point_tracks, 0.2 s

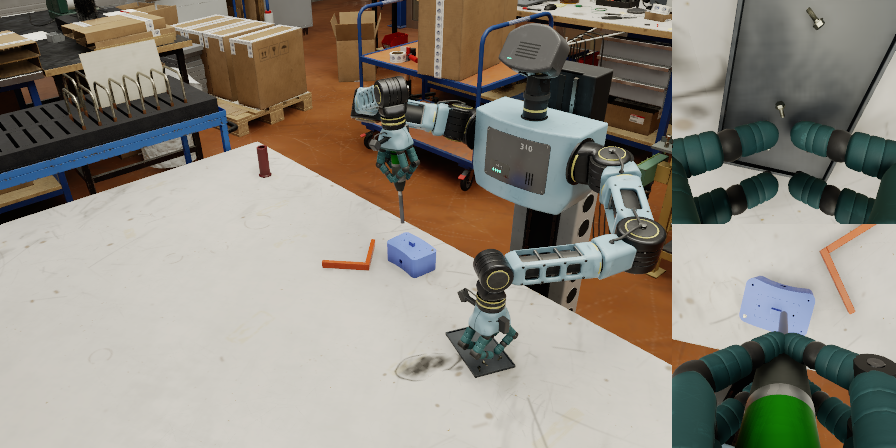R 159 -122 1492, 13 88 45, -74 -21 63, 0, tips 20 -5 126, 19 5 126, -19 12 129, -19 -15 130. L 330 283 1270, 8 87 50, 85 -32 42, 6, tips 19 11 109, 19 -11 109, -19 -11 109, -19 11 109. Base. Camera 929, -6 -86 -51
0: (393.3, 130.8, 1.438)
1: (400.3, 176.2, 1.485)
2: (394.0, 174.9, 1.498)
3: (0.020, -0.005, 0.126)
4: (0.019, 0.005, 0.126)
5: (-0.019, 0.012, 0.129)
6: (-0.019, -0.015, 0.130)
10: (489.2, 309.4, 1.210)
11: (490.5, 350.5, 1.275)
12: (481.7, 355.4, 1.264)
13: (0.019, 0.011, 0.109)
14: (0.019, -0.011, 0.109)
15: (-0.019, -0.011, 0.109)
16: (-0.019, 0.011, 0.109)
base: (0.000, 0.000, 0.000)

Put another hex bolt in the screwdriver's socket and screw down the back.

0: (395.1, 126.7, 1.425)
1: (398.7, 172.3, 1.478)
2: (392.4, 170.4, 1.490)
3: (0.018, 0.010, 0.117)
4: (0.019, -0.022, 0.107)
5: (-0.019, -0.023, 0.104)
6: (-0.019, 0.022, 0.104)
10: (488.8, 312.3, 1.215)
11: (490.1, 353.5, 1.279)
12: (481.4, 358.4, 1.268)
